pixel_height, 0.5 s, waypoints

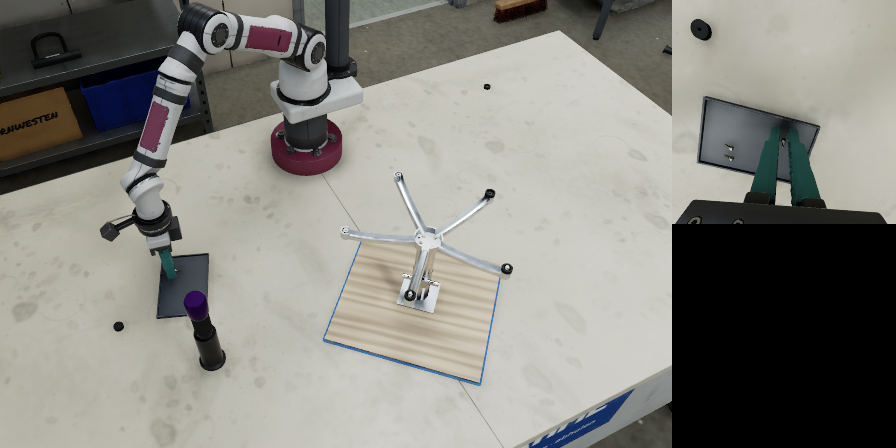R -333 998 752, 0 100 0, -28 0 96, 10. Camera 1014, 0 75 66, 100 0 0

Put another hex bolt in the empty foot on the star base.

R169267019500500500490
